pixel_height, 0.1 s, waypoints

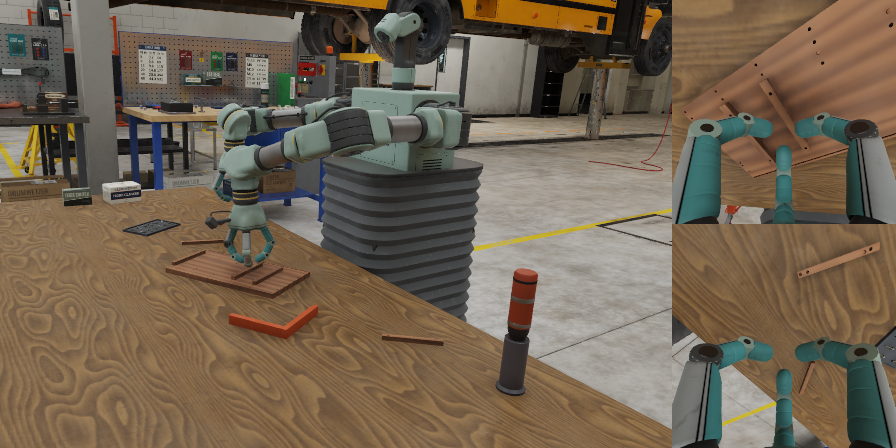R -283 395 1654, 0 100 4, -86 -2 50, 28, tips 0 -22 133, 19 11 133, -19 11 133. L -188 465 1301, 7 100 -3, -89 7 45, 28, tips 0 22 133, 19 -11 133, -19 -11 132. Base. Camera 502, 1 27 96, 100 -4 0

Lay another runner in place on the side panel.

R224207089499524501501t500500500i500499501m500500500 L258253064500500500499t500500500i500500500m500500500 B500500500
